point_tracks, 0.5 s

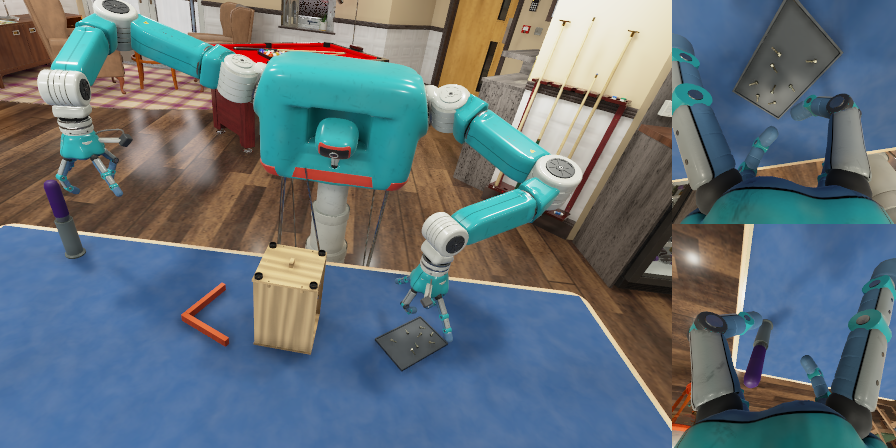R -559 -92 854, -10 83 55, -50 43 -75, 63, tips 0 -38 119, 95 0 109, 0 38 119, -95 0 110. L 193 197 851, -10 83 55, -89 17 -42, 24, tips 0 18 111, 96 0 108, 0 -19 111, -92 0 112. Base. Camera 695, 11 -83 -55
0: (77.8, 132.9, 0.788)
1: (109.6, 176.9, 0.885)
2: (73.8, 189.7, 0.823)
3: (0.000, -0.038, 0.119)
4: (0.095, 0.000, 0.109)
5: (0.000, 0.038, 0.119)
6: (-0.095, 0.000, 0.110)
10: (431.9, 269.1, 0.785)
11: (411.3, 311.3, 0.842)
12: (426.4, 306.2, 0.860)
13: (0.000, 0.018, 0.111)
14: (0.096, 0.000, 0.108)
15: (0.000, -0.019, 0.111)
16: (-0.092, 0.000, 0.112)
base: (0.000, 0.000, 0.000)

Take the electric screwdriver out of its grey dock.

0: (40.6, 122.6, 0.800)
1: (77.1, 173.6, 0.872)
2: (37.9, 172.1, 0.860)
4: (0.097, 0.000, 0.108)
6: (-0.097, 0.000, 0.108)
10: (431.9, 269.2, 0.784)
11: (411.3, 311.5, 0.841)
12: (426.5, 306.4, 0.860)
13: (0.000, 0.019, 0.111)
14: (0.095, 0.000, 0.109)
16: (-0.096, 0.000, 0.108)
